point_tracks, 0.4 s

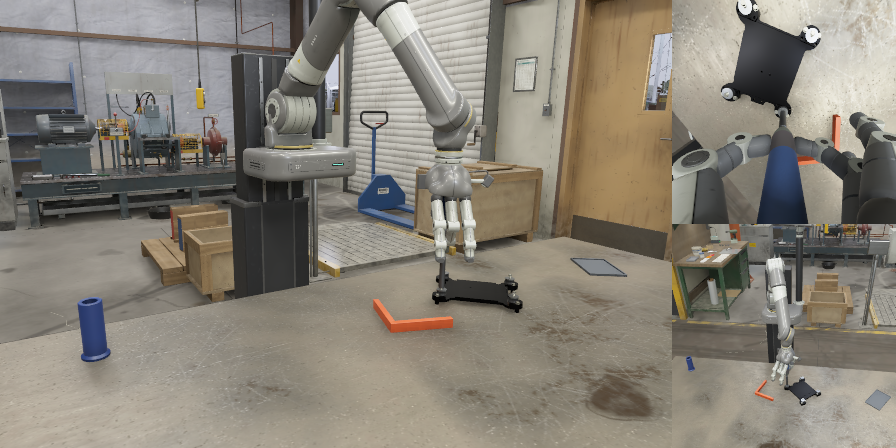R 242 40 1097, -1 98 22, 3 22 -98, 22, tips 0 -26 157, 30 94 176, 0 20 160, -30 94 176. Base. Camera 426, 0 -98 -22
0: (445.9, 187.8, 1.071)
1: (440.7, 238.5, 1.118)
2: (445.3, 243.3, 1.076)
3: (0.000, -0.026, 0.157)
4: (0.030, 0.094, 0.176)
5: (0.000, 0.020, 0.160)
6: (-0.030, 0.094, 0.176)
base: (0.000, 0.000, 0.000)

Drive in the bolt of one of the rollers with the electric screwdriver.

0: (445.8, 189.0, 1.071)
1: (441.4, 240.4, 1.111)
2: (444.4, 243.6, 1.084)
3: (0.000, -0.010, 0.149)
5: (0.000, -0.004, 0.147)
